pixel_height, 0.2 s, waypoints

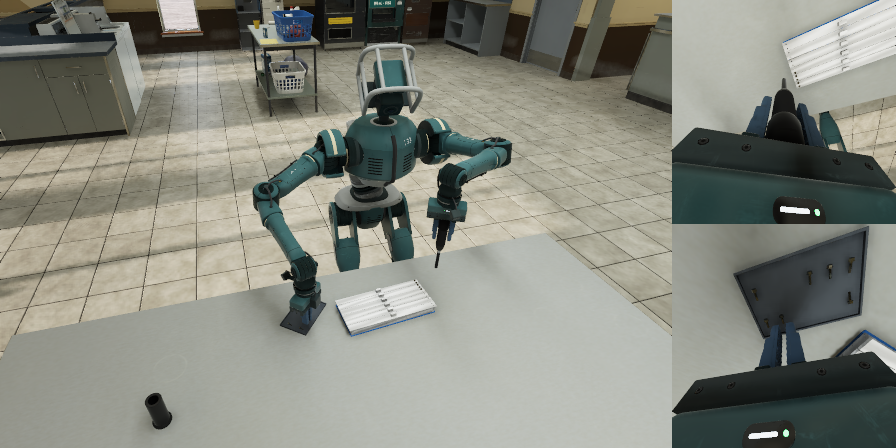R -93 965 866, 0 100 0, 47 0 89, 8. L 330 734 996, 0 100 0, -97 0 24, 35. Base. Camera 999, 0 57 82, 100 0 0

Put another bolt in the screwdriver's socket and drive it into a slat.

R306320021500500500501 L441234266500500500465 B500500500
